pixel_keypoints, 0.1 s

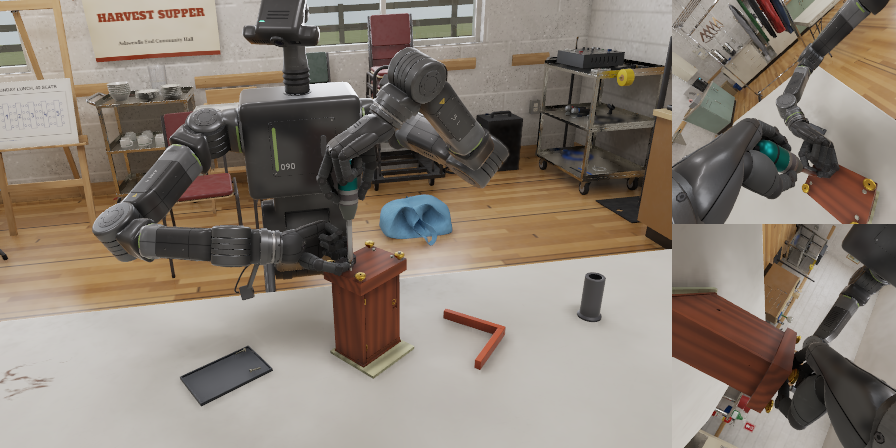R 33 75 953, 88 32 -35, 46 -37 81, 0, tips 18 41 106, 19 53 107, 7 45 63, -10 43 56, -22 42 51. L 22 -53 904, 1 92 39, 99 -7 16, 27, tips 15 -27 124, 23 -69 125, 6 -70 125, -11 -42 56, -22 -42 51. Base. Camera 654, -5 -92 -40

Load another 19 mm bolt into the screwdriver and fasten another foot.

R461528500t501505498i501495497m500500500r500500500l500500500 L512349500521451499503453501t501485496i499507499m500507498r500500500l501500501 B500500500
